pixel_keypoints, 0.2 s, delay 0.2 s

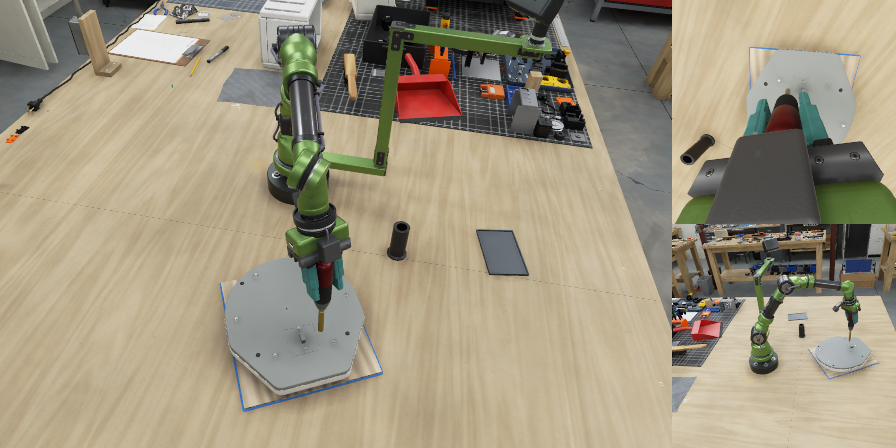R -19 108 860, 10 85 52, -85 35 -40, 37. Camera 896, 5 -71 -70

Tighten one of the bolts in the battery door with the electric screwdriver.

R455490505477569503453585508
